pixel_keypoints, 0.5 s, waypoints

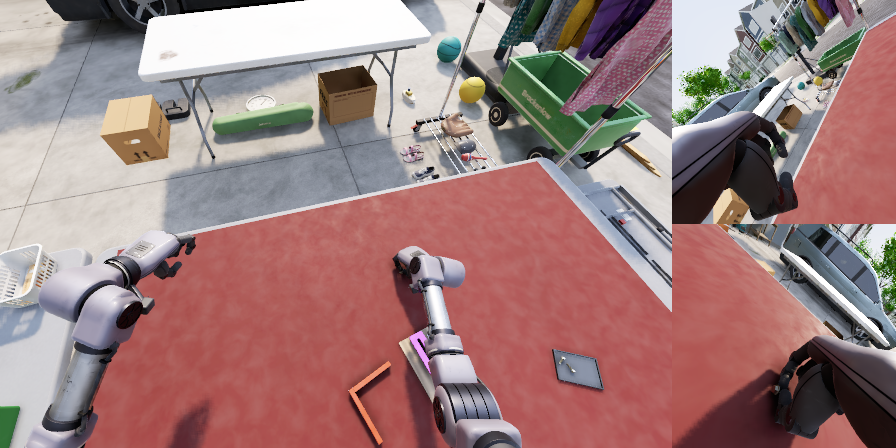R 222 155 928, 0 53 85, -46 -75 47, 0, tips 15 38 108, 21 51 110, 5 45 64, -12 42 57, -28 40 51. L -360 81 657, 0 29 96, -35 90 -27, 9, tips 16 -29 108, 22 -63 110, 5 -43 74, -11 -40 66, -27 -37 59. Base. Head 0 58. Camera 1627, 0 -53 -85

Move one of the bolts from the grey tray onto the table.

R573545501568574498562563504t501490501i501511500m500499504r500499503l500499503 L316533500346556501350543498t500499500i501500500m500500499r500500499l500500500 B500500500 E501500
